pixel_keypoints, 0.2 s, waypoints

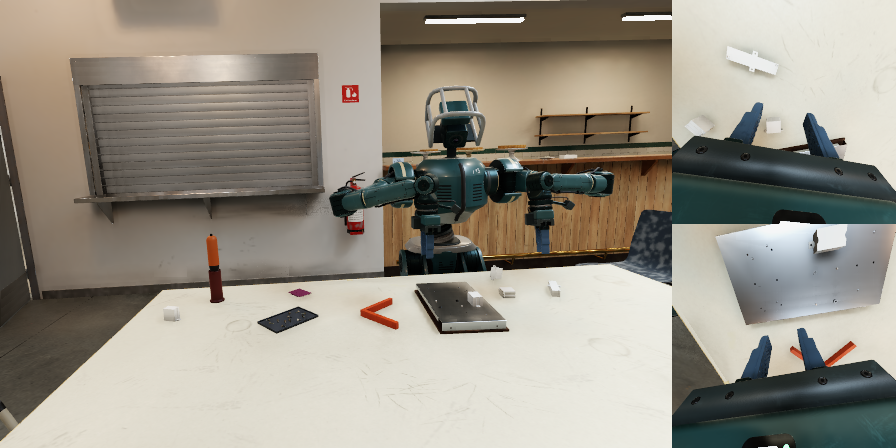R 279 87 1190, 5 98 17, 8 17 -98, 37. L 641 78 1205, 5 100 0, -28 2 -96, 57. Base. Camera 467, -4 -98 -18

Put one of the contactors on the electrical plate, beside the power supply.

R579479515581533514579539516 L690491501694552507688546508
